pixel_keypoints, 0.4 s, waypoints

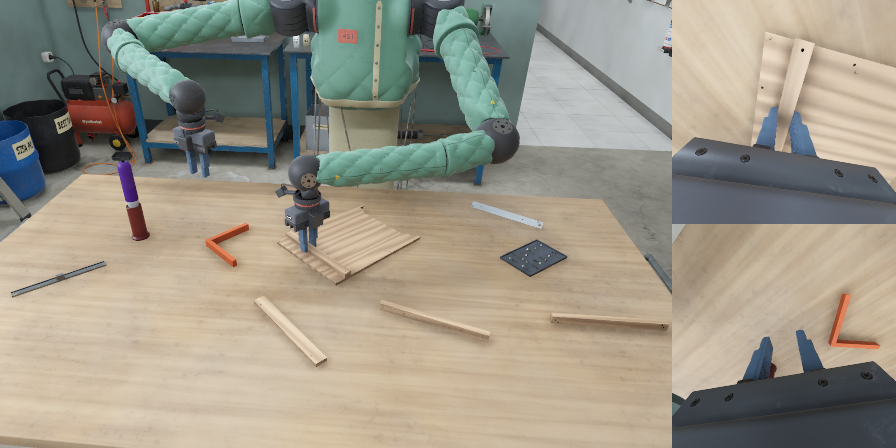R -380 -148 1393, 0 85 53, 87 27 -42, 34. L -72 55 1311, -1 85 53, 75 -34 56, 18. Base. Camera 760, 0 -85 -53

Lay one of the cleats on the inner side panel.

R361337475361398476378403472 L471471500479526503464537497 B500500500
